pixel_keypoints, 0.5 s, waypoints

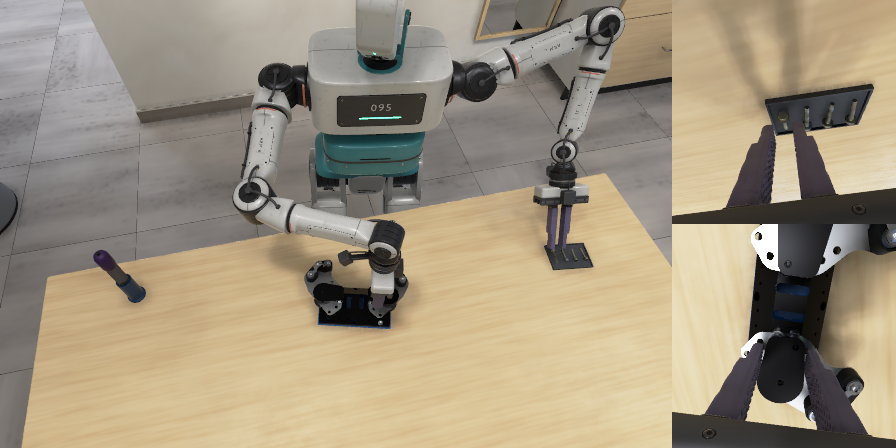R 104 172 1095, 1 55 84, 7 -83 55, 46. L 617 56 1236, 5 96 26, 100 -6 3, 20. Base. Camera 1114, -1 -54 -84

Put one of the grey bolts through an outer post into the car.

R544570505540618507541588502 L721466500725527500711529500 B500500500
